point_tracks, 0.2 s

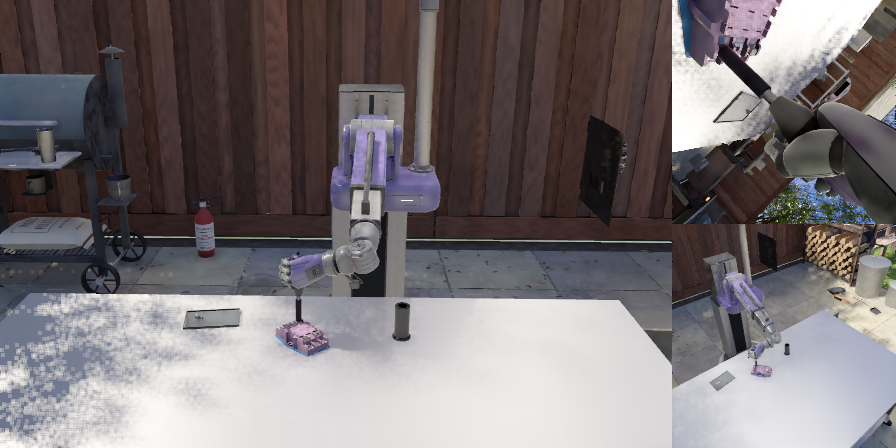R -137 123 1736, -66 -13 74, -69 51 -52, 0, tips 37 66 101, 19 31 76, 5 29 74, -8 25 70, -21 27 70. Base. Camera 877, 0 -94 -35
0: (311.4, 279.4, 1.647)
1: (285.1, 268.2, 1.741)
2: (279.5, 272.4, 1.731)
3: (0.037, 0.066, 0.101)
4: (0.019, 0.031, 0.076)
5: (0.005, 0.029, 0.074)
6: (-0.008, 0.025, 0.070)
7: (-0.021, 0.027, 0.070)
base: (0.000, 0.000, 0.000)

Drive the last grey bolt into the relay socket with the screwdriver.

0: (311.5, 276.6, 1.643)
1: (285.2, 265.8, 1.738)
2: (279.6, 270.0, 1.728)
3: (0.034, 0.073, 0.096)
4: (0.020, 0.031, 0.057)
5: (0.006, 0.029, 0.069)
6: (-0.008, 0.028, 0.051)
7: (-0.018, 0.027, 0.048)
